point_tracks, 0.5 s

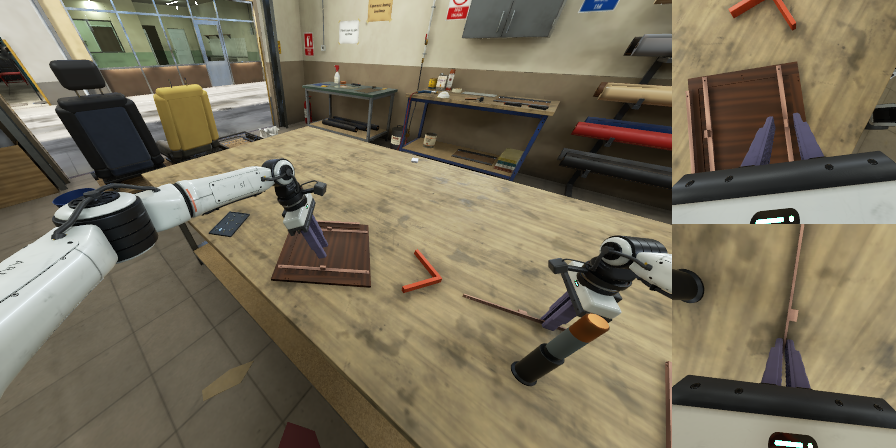R 555 256 583, 0 78 62, 43 -56 71, 7. L -41 73 665, 37 75 56, -8 62 -78, 34. Base. Camera 1337, 0 -78 -62
0: (579.8, 294.7, 0.508)
1: (549.4, 326.0, 0.574)
2: (547.0, 317.1, 0.593)
10: (303.2, 217.0, 0.598)
11: (320.0, 254.3, 0.644)
12: (322.4, 241.5, 0.686)
base: (0.000, 0.000, 0.000)

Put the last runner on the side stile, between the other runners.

0: (582.4, 290.2, 0.501)
1: (550.8, 320.9, 0.570)
2: (548.8, 314.1, 0.584)
